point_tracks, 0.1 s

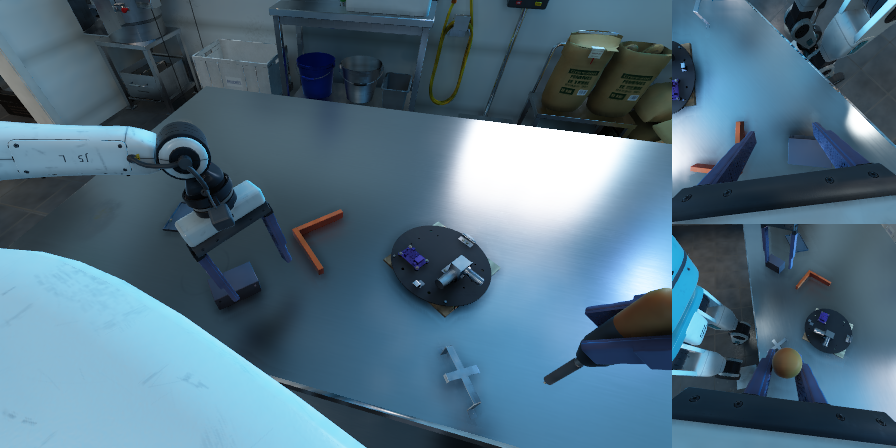R 275 113 323, -43 38 82, 54 -62 57, 34. L -141 91 578, 22 72 65, -76 55 -35, 104. Base. Head 33 47. Camera 1324, 0 -68 -74
0: (790.7, 317.3, 0.225)
1: (600.3, 354.7, 0.308)
2: (603.6, 312.0, 0.339)
10: (229.7, 225.6, 0.499)
11: (229.0, 293.6, 0.556)
12: (285.9, 252.6, 0.600)
base: (0.000, 0.000, 0.000)
head: (0.571, 0.829)

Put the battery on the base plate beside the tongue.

0: (791.9, 317.1, 0.224)
1: (602.1, 340.5, 0.317)
2: (603.2, 324.6, 0.328)
10: (214.1, 226.6, 0.495)
11: (204.6, 288.3, 0.560)
12: (267.4, 255.0, 0.602)
head: (0.569, 0.829)
